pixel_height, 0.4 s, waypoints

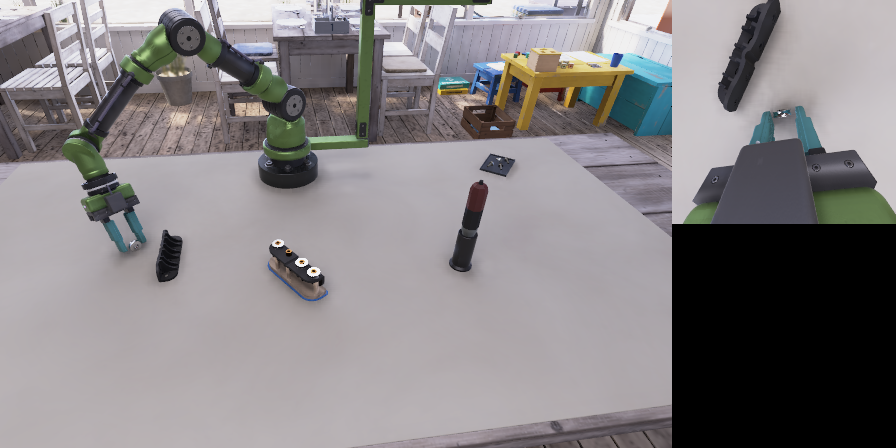R -449 587 717, 31 91 -27, -66 0 -75, 33. Camera 604, 1 60 80, 100 -1 0

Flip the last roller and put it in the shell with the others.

R131240023534500538500
